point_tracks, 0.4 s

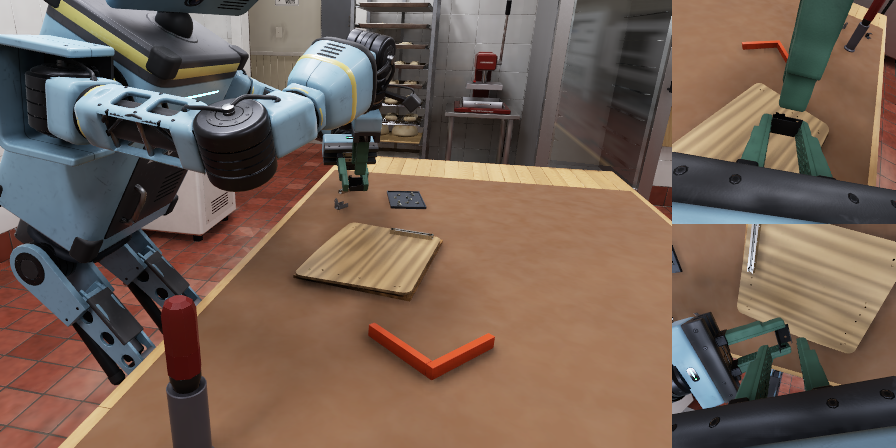R 44 -116 958, -5 79 61, 11 61 -79, 30. L 38 -80 996, 10 79 -60, -99 3 -12, 28. Base. Camera 426, 2 -94 -35
0: (363.2, 103.1, 0.885)
1: (356.0, 155.4, 0.977)
2: (359.7, 168.9, 0.938)
10: (347.4, 140.6, 1.068)
11: (342.2, 183.0, 0.993)
12: (366.1, 182.4, 0.999)
base: (0.000, 0.000, 0.000)

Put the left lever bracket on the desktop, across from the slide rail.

0: (362.5, 104.5, 0.887)
1: (355.3, 156.8, 0.979)
2: (359.0, 170.2, 0.940)
10: (347.5, 140.4, 1.068)
11: (343.0, 182.8, 0.993)
12: (365.5, 182.3, 0.998)
